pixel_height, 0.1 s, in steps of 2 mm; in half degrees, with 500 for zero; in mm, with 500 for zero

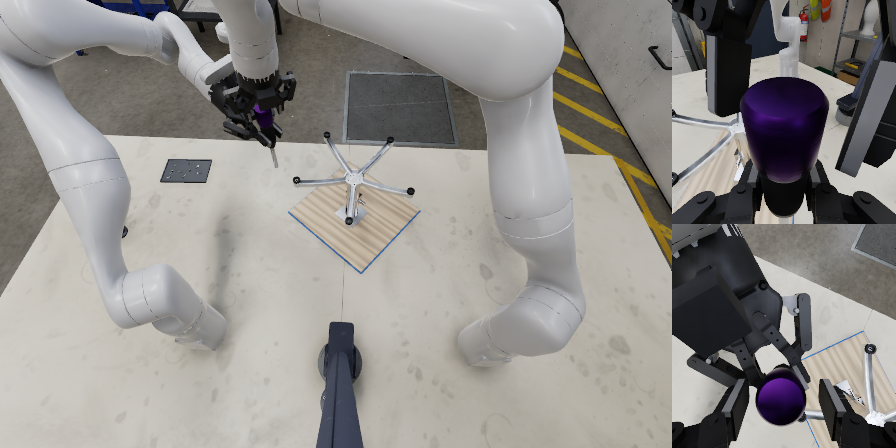R -152 448 545, -13 94 31, 93 0 38, 58. L -156 518 548, 73 38 -57, -61 0 -79, 30. Camera 1570, 0 86 51, 100 0 0

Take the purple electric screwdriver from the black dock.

R263111556500500500500 L267132527500500500470
